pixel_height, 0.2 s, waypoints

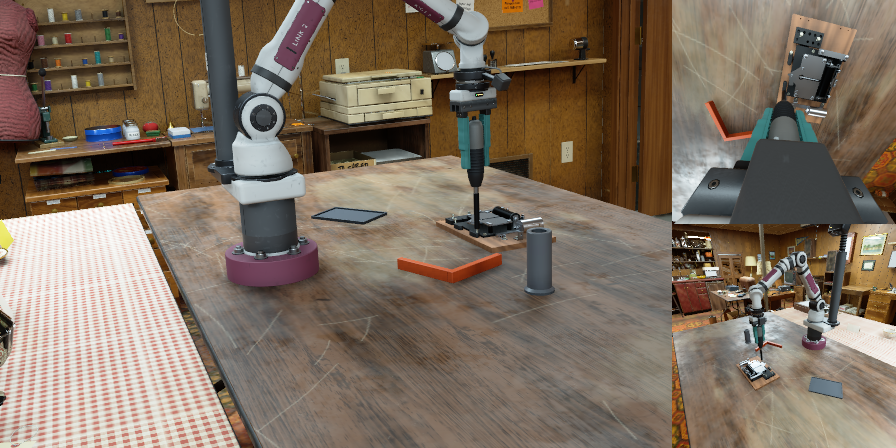R 248 287 1537, 1 100 -2, 91 0 42, 32. Camera 450, -2 25 97, 100 7 0

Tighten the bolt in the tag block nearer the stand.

R474161160500500500468
